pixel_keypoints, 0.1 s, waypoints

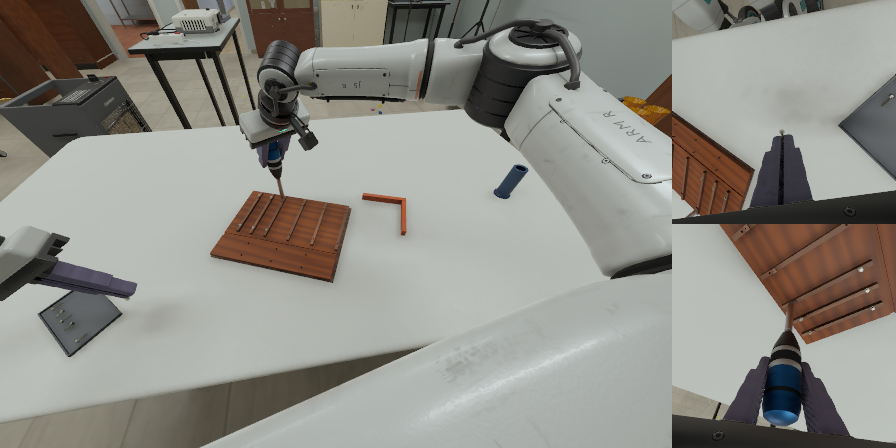R -165 -168 573, -33 22 92, -79 47 -40, 37. L -407 127 433, 43 48 76, -85 49 18, 2. Base. Head -20 50. Camera 491, 0 -64 -77

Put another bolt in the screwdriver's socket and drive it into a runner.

R440361509444399504427407511 L221560533306590514311582518 B500500500 E501501
